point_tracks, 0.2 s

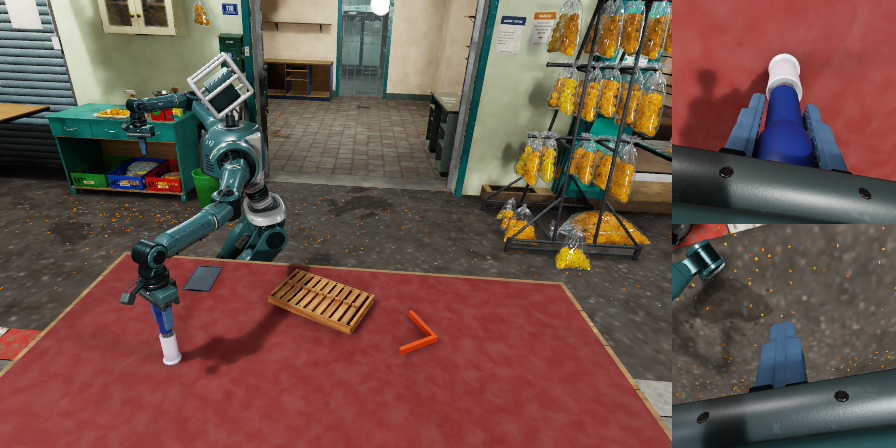R -891 -338 1845, -3 88 47, -100 -6 4, 0. L -454 256 1046, -3 89 46, -80 -30 52, 35. Base. Camera 1625, 3 -88 -47
0: (138.6, 124.8, 1.789)
1: (145.9, 150.6, 1.845)
2: (141.7, 150.4, 1.845)
10: (155.0, 283.0, 0.990)
11: (157.0, 315.7, 1.060)
12: (169.1, 324.6, 1.031)
base: (0.000, 0.000, 0.000)

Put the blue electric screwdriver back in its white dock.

10: (155.3, 283.9, 0.992)
11: (161.0, 319.3, 1.052)
12: (165.4, 322.5, 1.042)
